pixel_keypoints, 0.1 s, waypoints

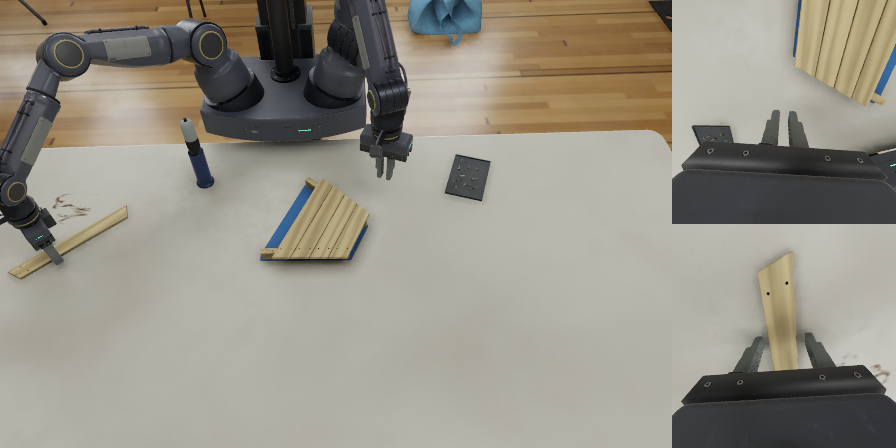R -689 65 1269, 4 63 78, -66 -57 49, 60. L 117 -122 1254, 4 63 77, -92 -29 28, 12. Base. Camera 1011, -4 -63 -77

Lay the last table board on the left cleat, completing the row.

R193490499221548504213528494 L549365500541420500554425500 B500500500
